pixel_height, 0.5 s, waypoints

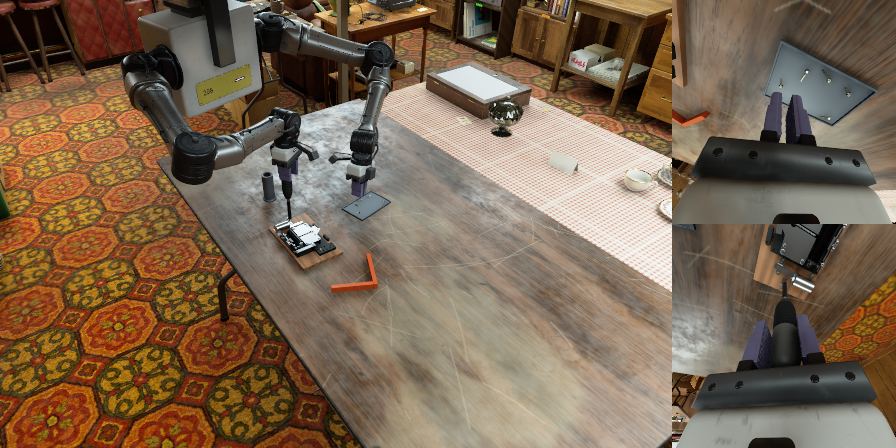R -164 873 1372, -1 100 0, -41 0 -91, 32. L 53 1006 1460, -9 98 -20, 55 21 81, 10. Base. Camera 1083, -1 62 79, 100 2 0

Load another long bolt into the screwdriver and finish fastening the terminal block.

R288173208500500500468 L359198044506523469501 B500500500
